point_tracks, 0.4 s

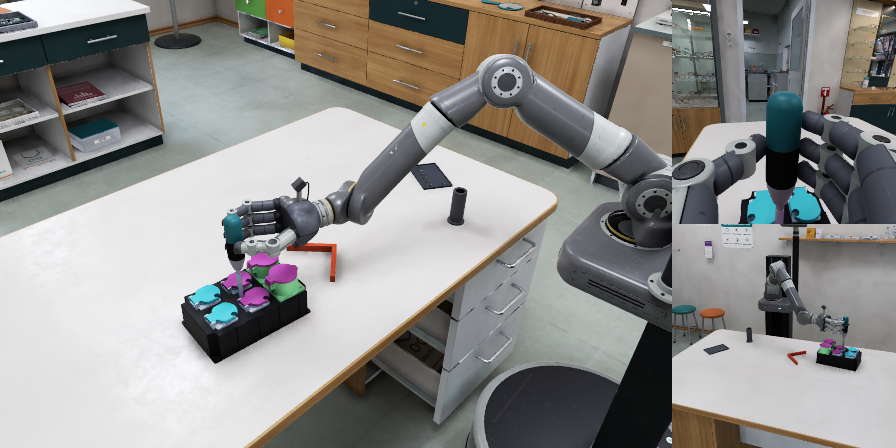R -196 30 1143, -87 28 -42, -50 -49 71, 30, tips 0 -28 175, 30 24 178, 0 24 177, -30 25 177. Base. Camera 915, 1 -82 -57
0: (291.2, 221.4, 1.193)
1: (242.4, 244.3, 1.126)
2: (233.1, 231.7, 1.161)
3: (0.000, -0.028, 0.175)
4: (0.030, 0.024, 0.178)
5: (0.000, 0.024, 0.177)
6: (-0.030, 0.025, 0.177)
base: (0.000, 0.000, 0.000)

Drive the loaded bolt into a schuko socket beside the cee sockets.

0: (291.8, 220.9, 1.195)
1: (241.6, 241.7, 1.133)
2: (235.1, 232.9, 1.157)
3: (0.000, -0.005, 0.166)
4: (0.030, 0.011, 0.174)
5: (0.000, 0.012, 0.173)
6: (-0.030, 0.012, 0.174)
